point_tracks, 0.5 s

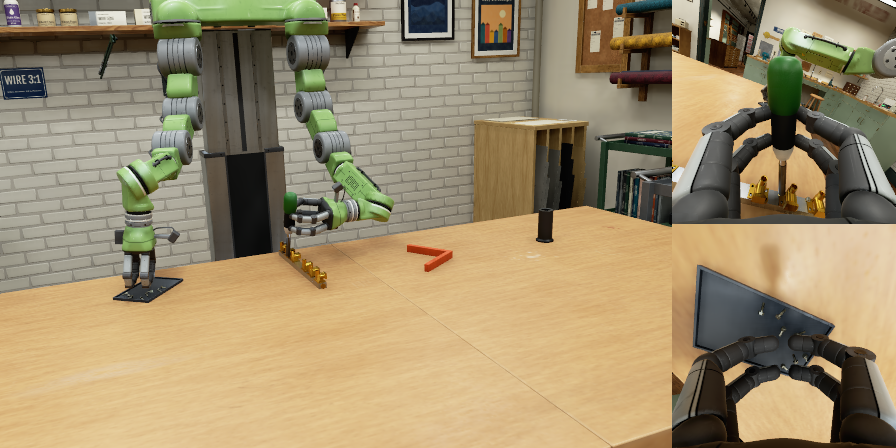R -459 146 1373, -5 97 23, 14 24 -96, 8, tips 18 -12 131, 18 12 131, -18 12 131, -18 -12 131. L -115 -15 1509, -91 13 -39, -39 -51 77, 22, tips 18 18 145, 18 -19 145, -18 -19 145, -18 19 145. Base. Camera 1242, -5 -97 -25
0: (138.2, 235.8, 1.345)
1: (140.6, 283.2, 1.387)
2: (138.4, 287.3, 1.360)
3: (0.018, -0.012, 0.131)
4: (0.018, 0.012, 0.131)
5: (-0.018, 0.012, 0.131)
6: (-0.018, -0.012, 0.131)
10: (332.8, 211.8, 1.555)
11: (287.5, 213.4, 1.525)
12: (293.0, 221.5, 1.493)
13: (0.018, 0.018, 0.145)
14: (0.018, -0.019, 0.145)
15: (-0.018, -0.019, 0.145)
16: (-0.018, 0.019, 0.145)
base: (0.000, 0.000, 0.000)

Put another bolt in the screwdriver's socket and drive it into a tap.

0: (138.2, 235.8, 1.345)
1: (140.6, 283.1, 1.387)
2: (138.3, 287.3, 1.359)
3: (0.018, -0.013, 0.131)
4: (0.018, 0.013, 0.131)
10: (329.9, 198.4, 1.535)
11: (285.4, 202.1, 1.495)
12: (289.4, 207.1, 1.475)
13: (0.018, -0.013, 0.127)
14: (0.018, 0.024, 0.118)
15: (-0.018, 0.023, 0.120)
16: (-0.018, -0.027, 0.115)
